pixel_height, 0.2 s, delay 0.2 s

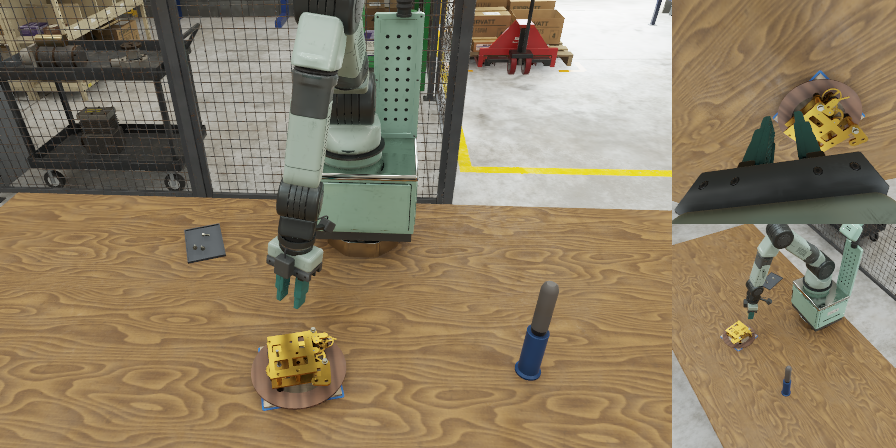R -110 690 750, -15 99 -4, 86 11 -49, 30. Camera 806, -2 57 82, 100 3 0

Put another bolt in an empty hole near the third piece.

R268275112525522490506
